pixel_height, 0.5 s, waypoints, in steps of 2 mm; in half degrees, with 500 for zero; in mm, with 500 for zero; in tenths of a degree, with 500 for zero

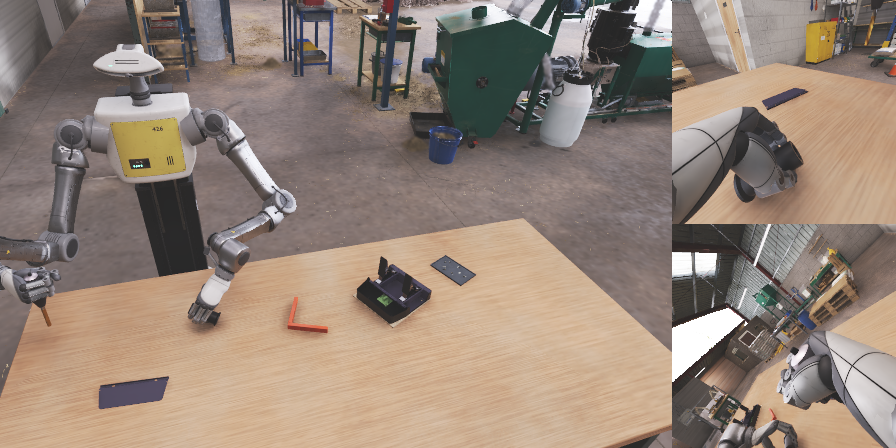R -695 820 866, 90 5 43, 43 0 -90, 0, tips 22 61 116, 21 38 77, 6 37 76, -10 33 70. L -414 1083 996, -48 88 6, 14 1 99, 30, tips 15 -29 134, 24 -75 135, 6 -75 135, -11 -75 132. Base. Camera 1892, 2 58 81, 100 -4 0

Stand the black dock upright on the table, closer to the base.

R062275537500500501500t501508496i500509485m500509486r499511487 L198307413503500525485t503467488i499519494m501507498r500506499 B500500500
